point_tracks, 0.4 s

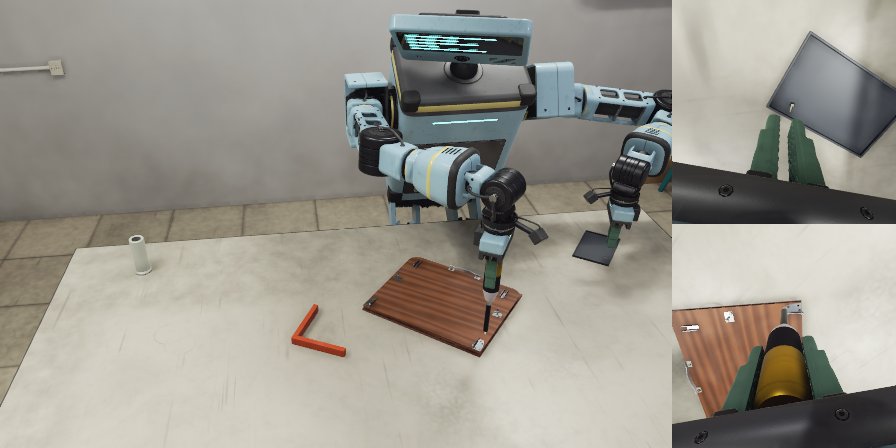R 332 111 1325, 3 86 52, -43 48 -76, 35. L 732 46 1666, -1 85 52, 26 -50 82, 10. Base. Camera 995, -3 -85 -52
0: (497.5, 227.3, 1.263)
1: (494.8, 268.7, 1.345)
2: (488.5, 282.8, 1.304)
10: (621.4, 201.0, 1.603)
11: (609.7, 237.4, 1.678)
12: (610.8, 243.3, 1.653)
base: (0.000, 0.000, 0.000)

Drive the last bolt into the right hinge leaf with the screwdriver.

0: (497.6, 226.7, 1.262)
1: (494.4, 269.5, 1.341)
2: (489.2, 280.9, 1.307)
10: (620.0, 207.1, 1.619)
11: (610.1, 242.7, 1.694)
12: (611.1, 248.8, 1.669)
